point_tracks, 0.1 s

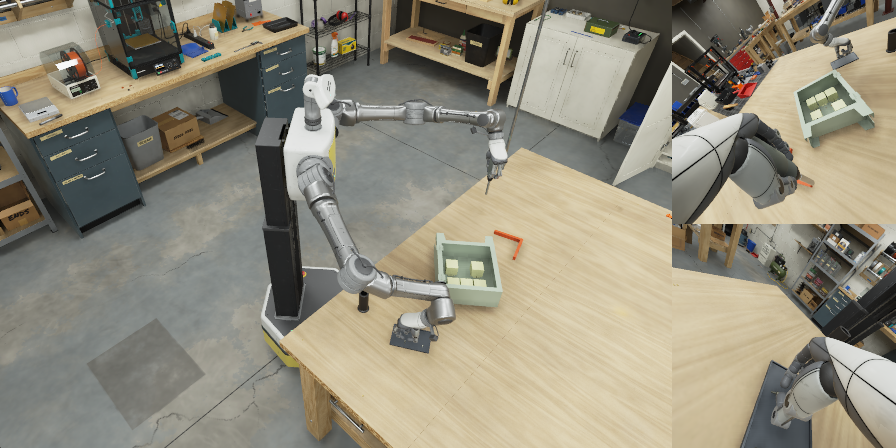R 264 432 1789, 1 73 68, -92 -26 30, 1, tips 18 38 122, 19 63 124, 7 47 80, -11 44 71. L 667 -219 2047, 2 68 73, -19 -71 67, 21, tips 16 -31 133, 26 -68 134, 7 -70 134, -11 -46 60. Base. Camera 1554, -1 -74 -68
0: (408.2, 318.9, 1.707)
1: (407.8, 338.8, 1.786)
2: (402.5, 337.0, 1.792)
3: (0.018, 0.038, 0.122)
4: (0.019, 0.063, 0.124)
5: (0.007, 0.047, 0.080)
6: (-0.011, 0.044, 0.071)
10: (496.1, 149.9, 1.960)
11: (487.9, 169.0, 2.061)
12: (491.8, 175.1, 2.033)
13: (0.016, -0.031, 0.133)
14: (0.026, -0.068, 0.134)
15: (0.007, -0.070, 0.134)
16: (-0.011, -0.046, 0.060)
base: (0.000, 0.000, 0.000)

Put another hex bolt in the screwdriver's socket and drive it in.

0: (407.3, 321.8, 1.711)
1: (407.0, 341.6, 1.789)
2: (401.6, 339.8, 1.795)
4: (0.019, 0.062, 0.124)
10: (496.1, 149.7, 1.959)
11: (488.6, 169.9, 2.055)
12: (491.1, 173.8, 2.037)
13: (0.008, -0.065, 0.118)
14: (0.023, -0.054, 0.130)
15: (0.006, -0.052, 0.125)
16: (-0.011, -0.046, 0.061)
